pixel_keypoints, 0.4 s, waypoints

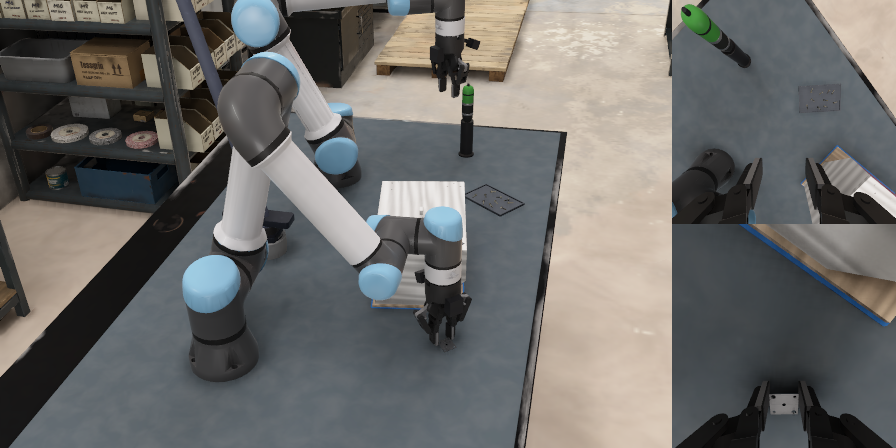R 230 233 1713, 6 85 52, 90 -27 34, 30. L 302 -369 2121, 6 85 53, 54 42 -73, 46. Camera 1143, -6 -85 -53

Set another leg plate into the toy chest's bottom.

R603567487596639491613629488 L620236508621308502601296502
